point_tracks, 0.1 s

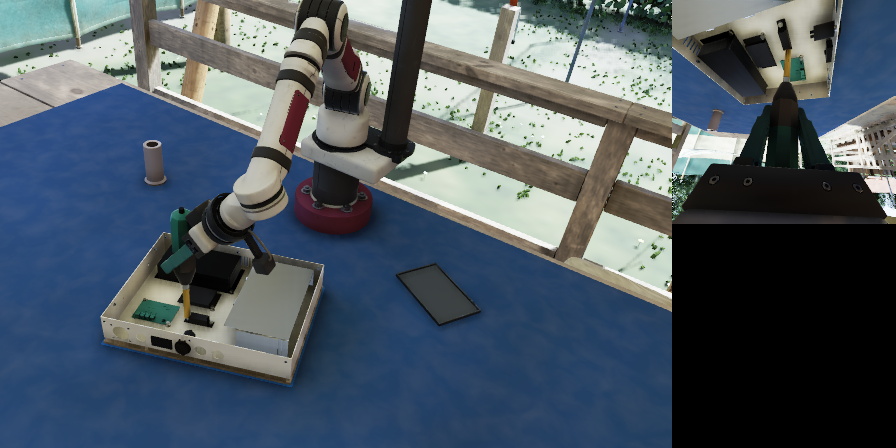R -246 54 952, -61 38 69, -52 46 -72, 34. Camera 768, 9 -81 -58
0: (214.7, 228.5, 0.869)
1: (190.1, 248.9, 0.971)
2: (165.9, 266.2, 0.933)

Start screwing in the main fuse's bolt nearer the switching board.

0: (215.0, 228.7, 0.870)
1: (183.0, 254.4, 0.960)
2: (174.0, 260.8, 0.945)
